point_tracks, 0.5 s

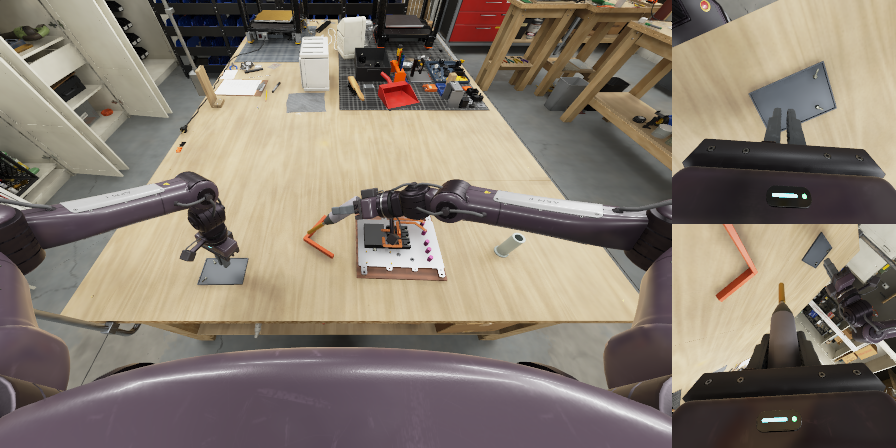R 13 -41 630, -82 5 57, -54 22 -81, 36. L -354 121 710, -15 68 72, -89 -41 20, 8. Base. Head 0 55. Camera 725, 0 -57 -82
0: (379.7, 204.4, 0.562)
1: (344.7, 206.8, 0.652)
2: (334.3, 210.1, 0.607)
10: (214.4, 237.0, 0.624)
11: (219.9, 259.2, 0.713)
12: (226.8, 263.1, 0.707)
base: (0.000, 0.000, 0.000)
head: (-0.002, 0.959)

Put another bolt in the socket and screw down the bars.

0: (379.8, 204.6, 0.563)
1: (341.5, 207.8, 0.638)
2: (337.8, 208.9, 0.622)
10: (191.8, 244.0, 0.638)
11: (196.7, 268.9, 0.716)
12: (202.9, 273.3, 0.707)
base: (0.000, 0.000, 0.001)
